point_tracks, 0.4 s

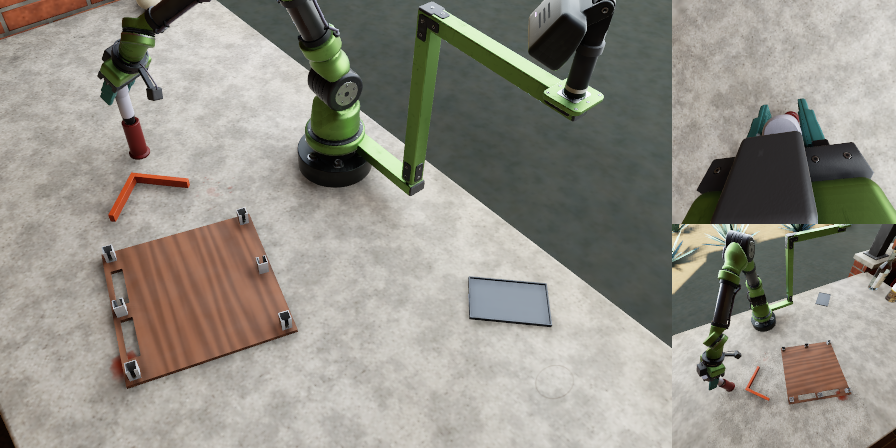R -474 -285 1353, -48 33 81, 53 -63 57, 39. Camera 970, 0 -68 -74
0: (126.6, 60.3, 1.256)
1: (104.7, 97.6, 1.336)
2: (124.7, 83.6, 1.370)

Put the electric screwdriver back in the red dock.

0: (127.7, 63.3, 1.260)
1: (107.6, 99.1, 1.344)
2: (124.1, 87.5, 1.372)
